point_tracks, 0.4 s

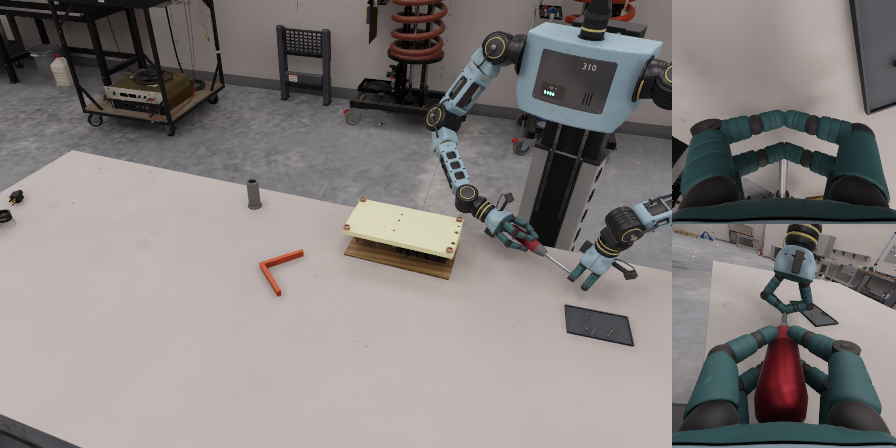R 541 51 1400, 67 58 -47, -68 22 -70, 8, tips 19 -14 129, 19 11 128, -19 10 127, -19 -12 128. L 650 158 1331, -14 70 70, -73 40 -55, 0, tips 19 6 109, 19 -6 109, -19 -4 108, -19 4 108. Base. Camera 929, 0 -81 -59
0: (492.7, 216.9, 1.456)
1: (529.8, 240.1, 1.410)
2: (525.7, 242.6, 1.390)
3: (0.019, -0.014, 0.129)
4: (0.019, 0.011, 0.128)
5: (-0.019, 0.010, 0.127)
6: (-0.019, -0.012, 0.128)
10: (601.9, 252.3, 1.247)
11: (577.2, 283.9, 1.325)
12: (580.6, 280.4, 1.336)
13: (0.019, 0.006, 0.109)
14: (0.019, -0.006, 0.109)
15: (-0.019, -0.004, 0.108)
16: (-0.019, 0.004, 0.108)
base: (0.000, 0.000, 0.000)

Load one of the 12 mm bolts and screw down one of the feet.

0: (492.8, 216.7, 1.456)
1: (529.3, 240.3, 1.407)
2: (526.4, 242.0, 1.393)
3: (0.018, -0.008, 0.127)
4: (0.021, 0.000, 0.123)
5: (-0.017, 0.001, 0.123)
6: (-0.017, 0.001, 0.122)
10: (602.8, 250.0, 1.256)
11: (576.5, 283.5, 1.326)
12: (579.6, 280.5, 1.339)
13: (0.019, 0.004, 0.107)
14: (0.019, -0.002, 0.106)
15: (-0.019, -0.003, 0.106)
16: (-0.019, 0.004, 0.107)
